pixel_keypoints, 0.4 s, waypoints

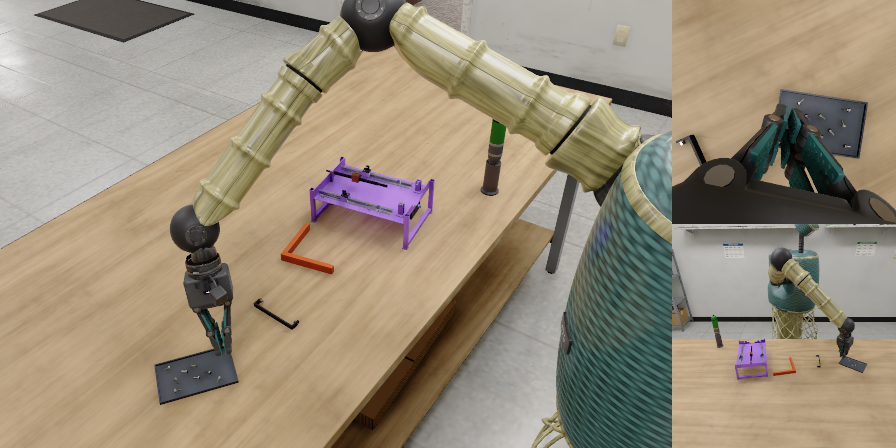R -216 222 1175, 15 93 34, -98 19 -10, 5. Base. Camera 946, -3 -79 -61

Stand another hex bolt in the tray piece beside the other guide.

R388548507408632503399632510 B500500500
